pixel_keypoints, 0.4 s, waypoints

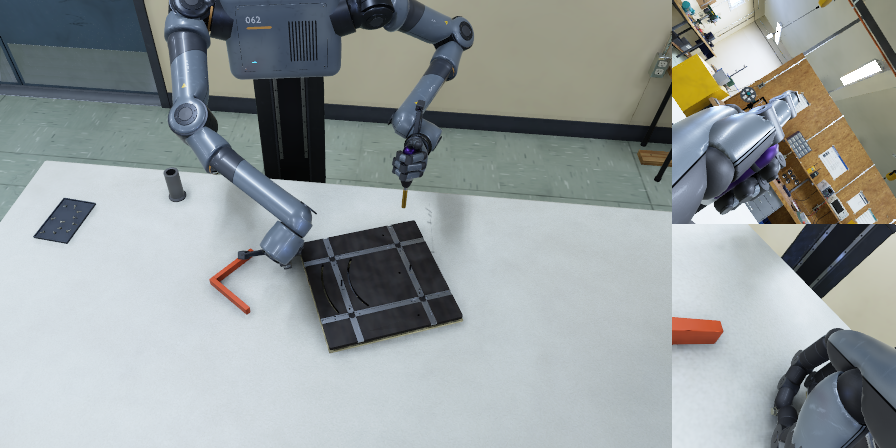R -119 89 1404, 6 65 76, 2 -76 65, 0, tips 17 40 107, 24 50 109, 6 44 68, -13 41 61. L 112 -142 1242, -86 18 -48, -50 -52 69, 0, tips 68 -95 79, 25 -47 84, 6 -39 75, -13 -40 74. Base. Camera 1087, 0 -69 -73

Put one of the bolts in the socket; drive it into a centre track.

R445503496t501502499i500496498m500500500r500500500 L592391500547399500552405500t499499500i500500498m500498497r500499497 B500500500
